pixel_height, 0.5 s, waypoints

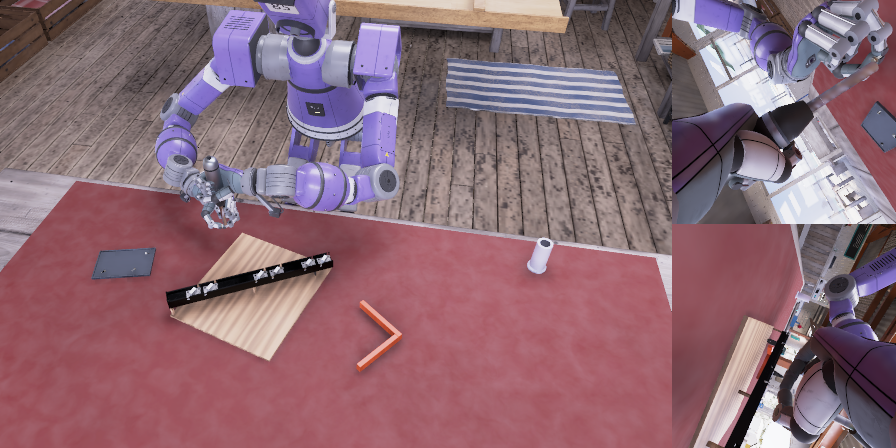R -298 1002 1009, 18 26 -95, 98 0 19, 0, tips 18 39 106, 19 51 108, 7 45 64, -10 42 57. L -344 854 967, -88 17 -44, 43 -5 -90, 0, tips 36 -65 102, 20 -36 70, 5 -35 69, -9 -32 65. Base. Camera 1082, 0 70 72, 100 1 0

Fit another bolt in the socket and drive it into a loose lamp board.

R222228080t500503498i501497497m500500500r500499501 L189191224509522503500t498494497i502493485m500491490r499489487 B500500500
